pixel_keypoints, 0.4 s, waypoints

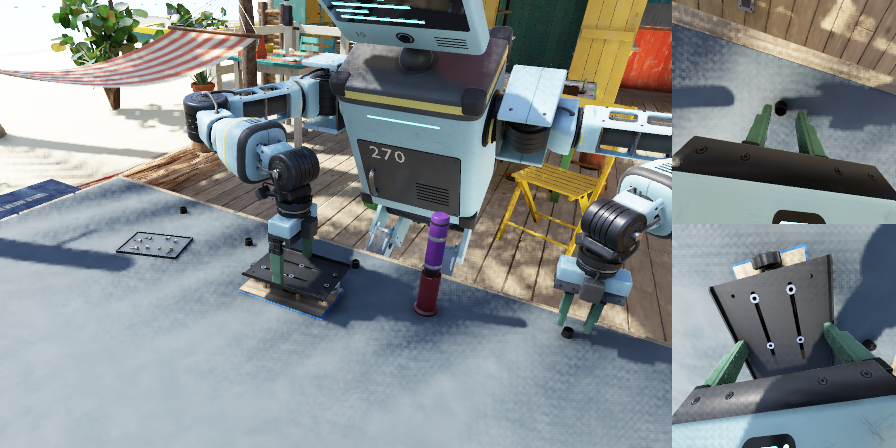R -87 82 897, -5 88 48, 42 -41 81, 106. L 445 183 823, -4 88 48, 90 24 -36, 34. Base. Camera 566, 4 -88 -47

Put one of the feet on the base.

R457483502439586499472538504 L756565500
